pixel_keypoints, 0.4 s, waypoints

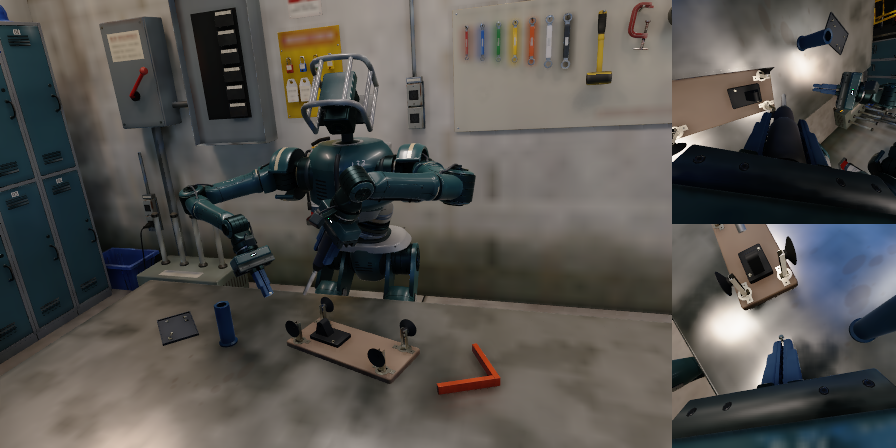R -190 187 1352, 46 87 -19, -77 28 -58, 2. L -29 67 1143, -34 72 60, -48 -68 55, 36. Base. Camera 677, -10 -94 -32

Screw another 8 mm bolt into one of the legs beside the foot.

R412543500433597499428600502 L469491540453536535457544555 B500501500
